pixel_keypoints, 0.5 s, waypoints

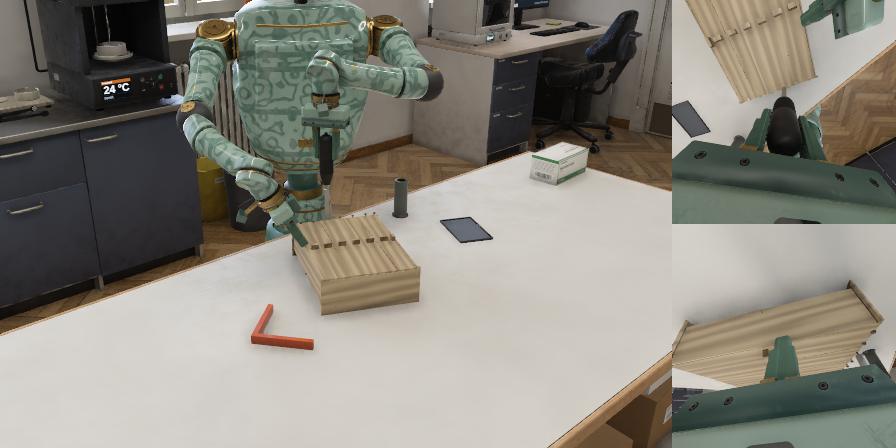R -82 40 1699, 49 73 47, -26 -39 88, 0. L -24 -175 1761, 0 91 41, -96 -11 27, 35. Base. Camera 834, 0 -91 -41

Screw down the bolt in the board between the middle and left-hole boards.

R440470501467529500464522503 L488324498485394495493395501 B500500500
